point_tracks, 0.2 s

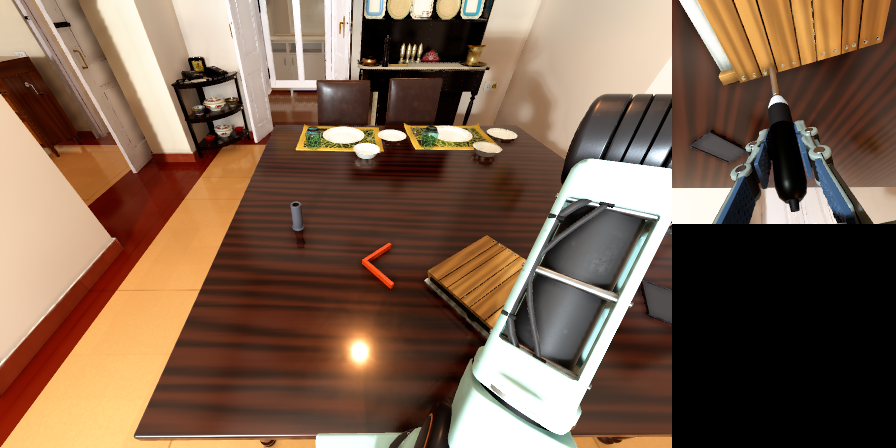R 648 32 700, 41 49 77, -53 -56 64, 29. Base. Camera 687, 0 -76 -65
0: (593.4, 211.5, 0.607)
1: (588.4, 240.4, 0.684)
2: (567.7, 229.7, 0.715)
base: (0.000, 0.000, 0.000)

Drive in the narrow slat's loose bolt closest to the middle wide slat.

0: (590.1, 215.4, 0.615)
1: (579.3, 240.5, 0.701)
2: (570.9, 236.0, 0.714)
